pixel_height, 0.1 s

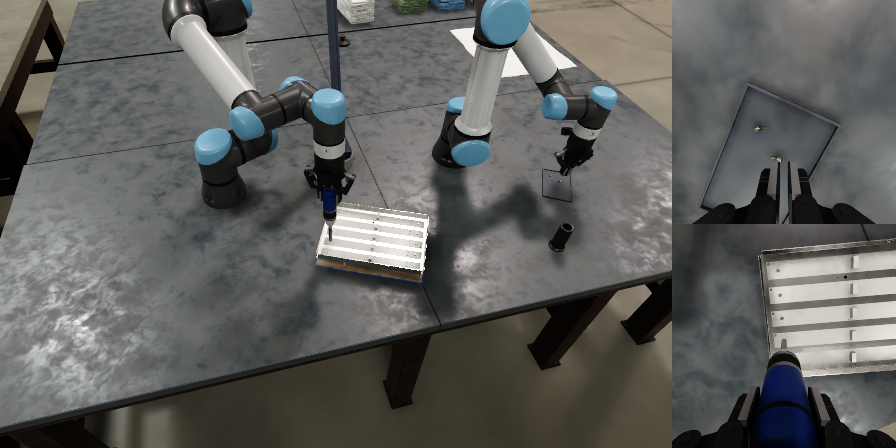R -16 840 862, 0 100 0, 96 0 -28, 38. L 789 1017 1168, -1 100 -1, 99 1 13, 6. Camera 1076, 0 74 67, 100 0 0

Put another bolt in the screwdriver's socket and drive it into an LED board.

R329193238500500500463 L565168059499518501501
